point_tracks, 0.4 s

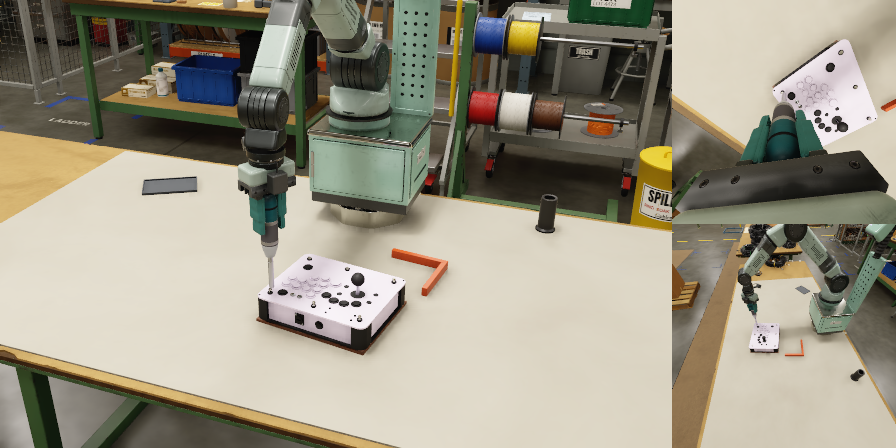R -125 -1 1378, 0 89 45, 79 -27 54, 33. Camera 829, 0 -89 -45
0: (265.3, 162.8, 1.324)
1: (255.8, 226.5, 1.364)
2: (279.9, 218.7, 1.393)

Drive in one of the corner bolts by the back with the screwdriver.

0: (262.6, 163.4, 1.323)
1: (260.9, 224.7, 1.371)
2: (270.0, 221.8, 1.382)
